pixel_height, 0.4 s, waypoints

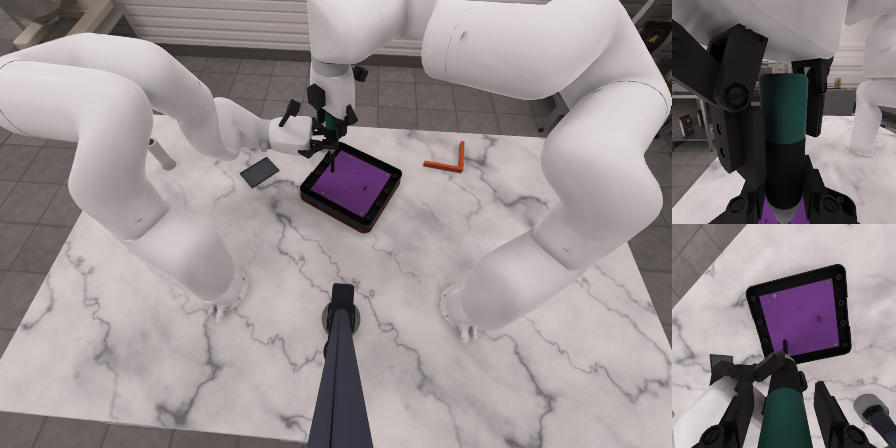R -10 503 526, 0 100 1, 71 1 -71, 60. L -19 557 526, 100 0 -8, -8 0 -100, 34. Camera 787, 0 90 44, 100 0 0

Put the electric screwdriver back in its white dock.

R334099348 L328137230500500500466
